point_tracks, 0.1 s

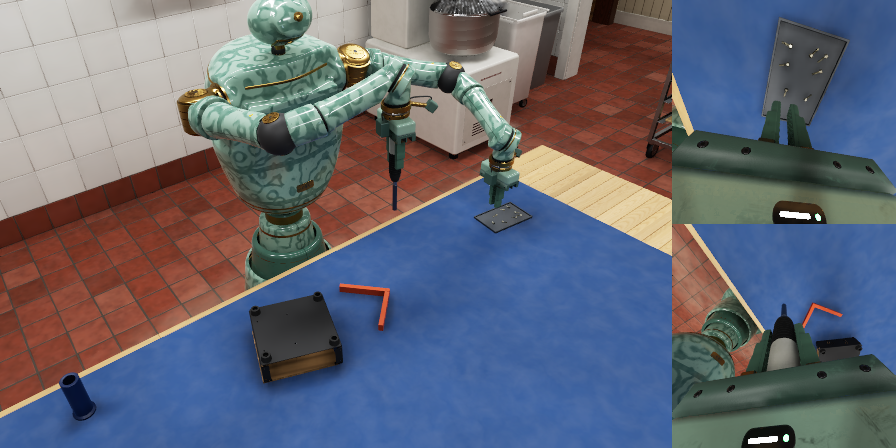R 145 -155 1358, 5 81 59, 37 53 -76, 30. L 477 -67 1673, 4 81 58, 51 49 -71, 11. Base. Camera 1008, -5 -81 -59
0: (395.0, 113.7, 1.288)
1: (389.9, 154.8, 1.377)
2: (399.1, 163.9, 1.339)
10: (499.5, 165.8, 1.603)
11: (498.0, 203.1, 1.662)
12: (490.6, 198.3, 1.684)
base: (0.000, 0.000, 0.000)

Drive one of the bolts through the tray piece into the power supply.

0: (395.0, 113.5, 1.287)
1: (392.6, 157.2, 1.365)
2: (396.2, 160.9, 1.350)
10: (498.6, 169.0, 1.609)
11: (496.9, 206.1, 1.668)
12: (490.0, 201.1, 1.691)
